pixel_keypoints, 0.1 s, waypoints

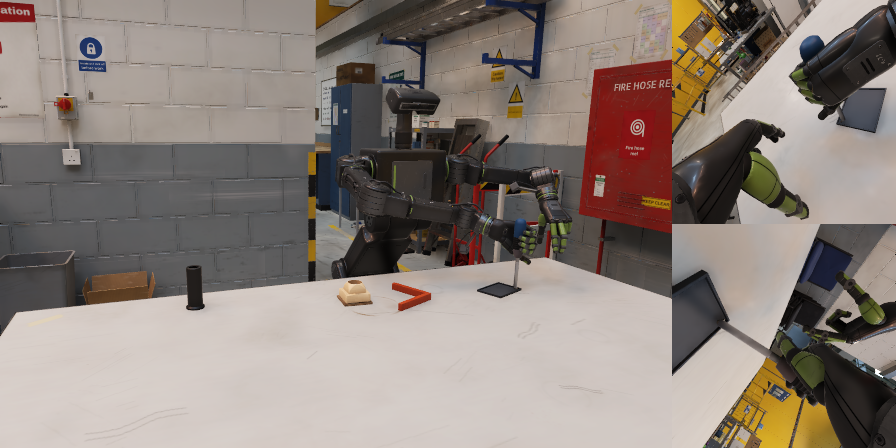R 550 83 1391, 31 44 -84, 92 6 38, 0, tips 65 96 79, 21 44 87, 5 39 81, -11 36 76, -29 44 74. L 657 64 1521, -1 98 20, -8 -20 98, 96, tips 15 11 123, 23 -104 125, 6 -104 125, -10 -40 66, -21 -40 60. Base. Camera 468, 1 -98 -19

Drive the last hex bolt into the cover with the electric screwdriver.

R668513500690542500696542500t498500501i500499495m500500493r500501495l500500498 L714472500701523500720536500t500500500i501501501m500499499l500500500 B500501500
